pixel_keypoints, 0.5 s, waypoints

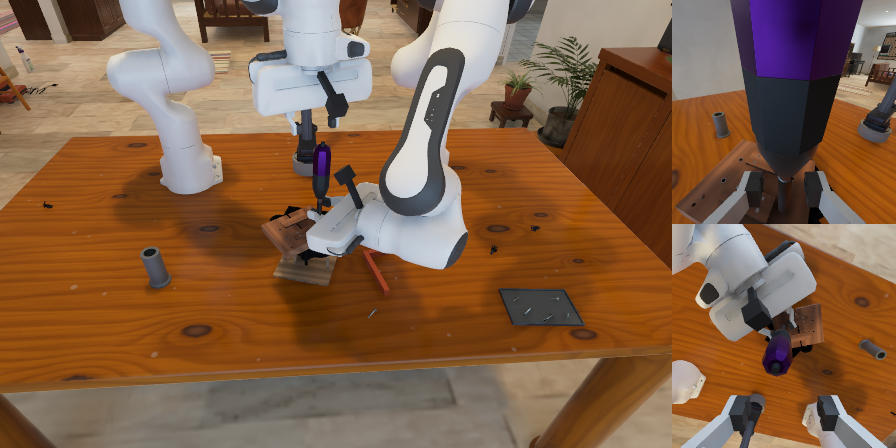R -37 -175 689, -1 78 62, -91 25 -32, 56. L -29 -32 795, -82 -27 50, 56 -54 63, 34. Camera 669, 1 -78 -63

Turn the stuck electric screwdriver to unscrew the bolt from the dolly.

R477241501498344500458355499 L535498502486471489481478516
